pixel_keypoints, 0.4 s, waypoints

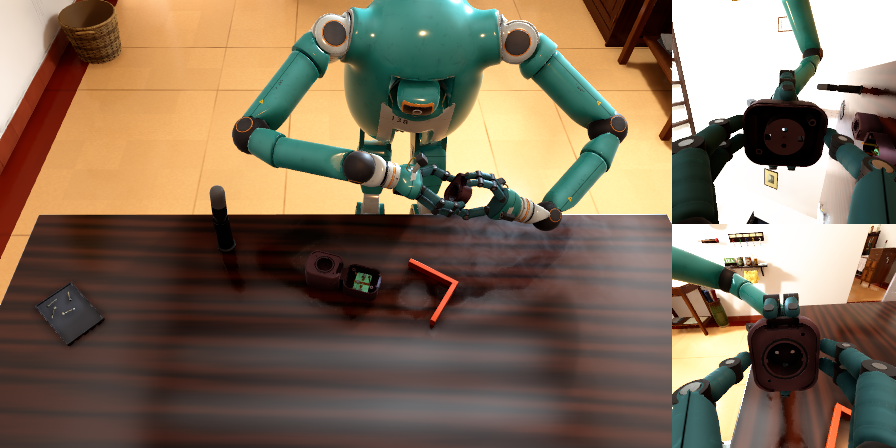R 270 -73 1305, 94 22 26, 0 77 -64, 72, tips 0 -44 146, 12 45 147, -12 45 147. L 290 -69 1311, -94 -22 -27, -34 60 73, 82, tips 0 50 146, 12 -48 147, -12 -49 147. Base. Camera 1935, 1 -64 -77

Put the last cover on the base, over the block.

R569433501613427504619478497t500491500i500505499m500505499 L667471500614471496633436504t500493500i500506500m500505500 B500500500
